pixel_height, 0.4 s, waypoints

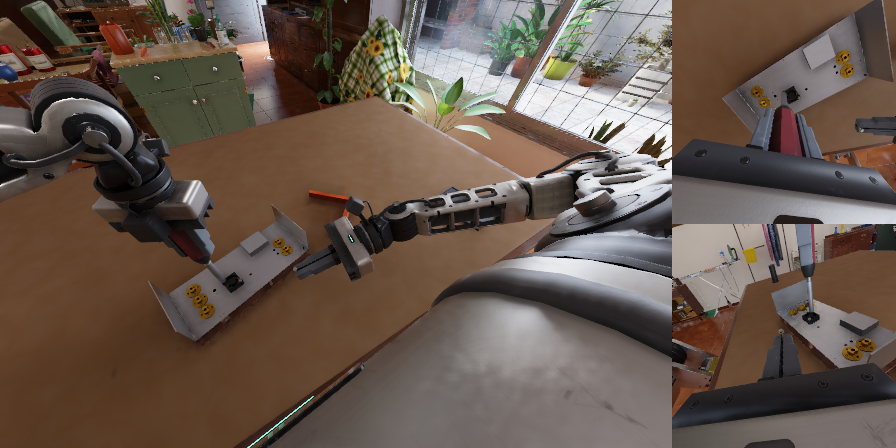R -63 375 202, -90 23 -38, -39 1 92, 2. L -231 306 207, 0 100 0, 100 0 6, 28. Base. Head -33 50. Camera 468, 0 76 64, 100 0 0

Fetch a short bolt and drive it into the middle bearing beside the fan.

R301270093500500500498 L193245168500500500472 B500500500 E501500
